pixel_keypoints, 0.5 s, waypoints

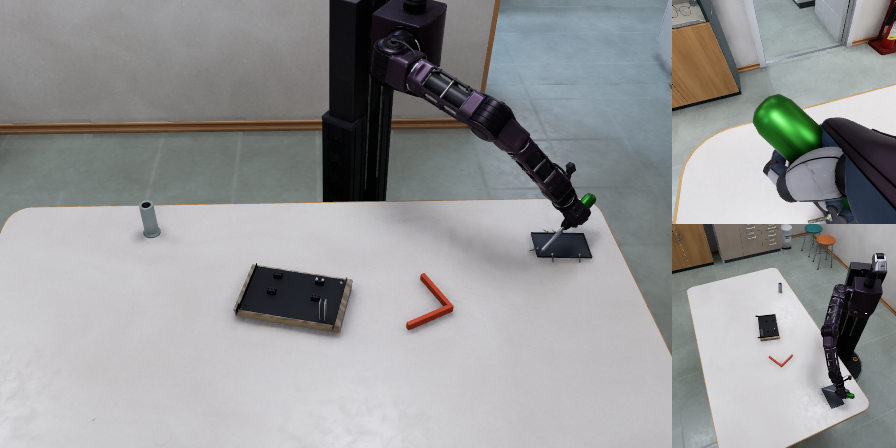R 663 -31 1975, 8 10 99, 80 59 -12, 0, tips 30 54 86, 17 31 58, 5 29 58, -8 26 55, -18 25 53. Base. Camera 1328, 1 -75 -66

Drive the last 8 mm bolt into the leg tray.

R732469483721475484728480483t499502498i500509488m500511491r499510490l500508486 B500500500
